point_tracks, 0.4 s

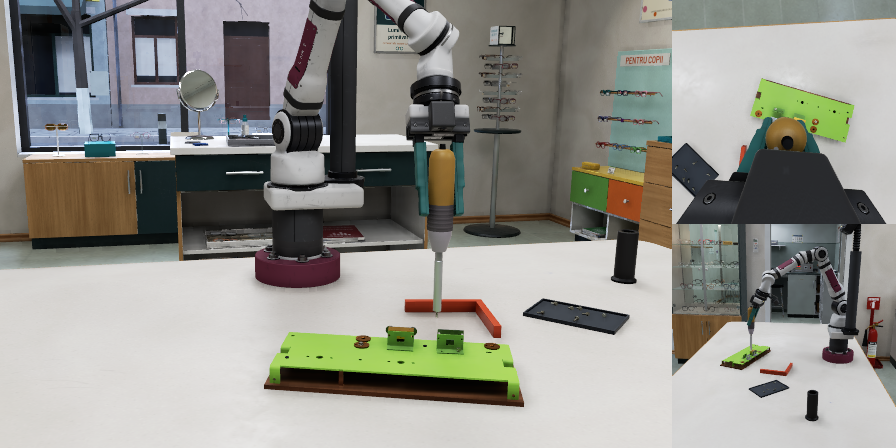R 140 -23 924, 2 98 -19, -100 0 -6, 35. Camera 385, 1 -98 -20
0: (436.1, 120.3, 0.947)
1: (460.2, 205.7, 0.925)
2: (419.8, 205.8, 0.922)

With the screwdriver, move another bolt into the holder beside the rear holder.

0: (443.1, 136.9, 0.949)
1: (454.1, 222.7, 0.928)
2: (439.1, 222.8, 0.927)
